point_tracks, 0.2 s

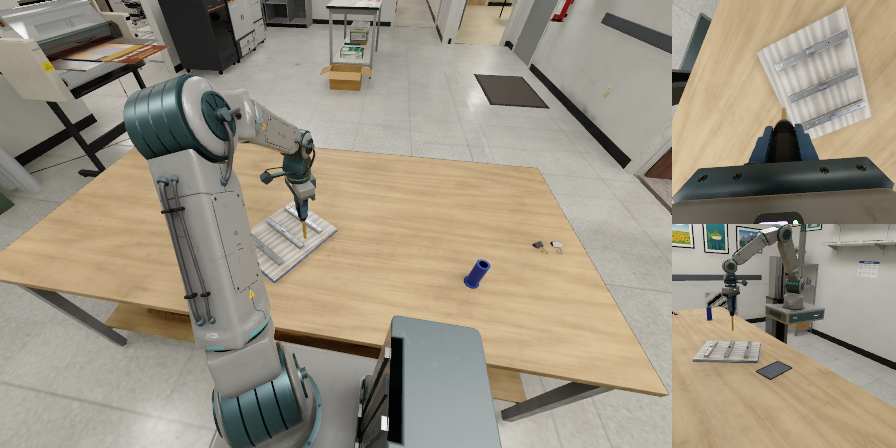R -105 -42 822, -3 70 72, -48 -64 60, 29. Base. Head -80 47. Camera 785, 0 -68 -73
0: (297.6, 176.8, 0.736)
1: (303.9, 214.1, 0.808)
2: (297.3, 204.2, 0.837)
base: (0.000, 0.000, 0.000)
head: (-1.395, 0.816)

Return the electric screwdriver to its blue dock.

0: (317.6, 178.2, 0.722)
1: (320.1, 212.9, 0.803)
2: (317.1, 208.8, 0.815)
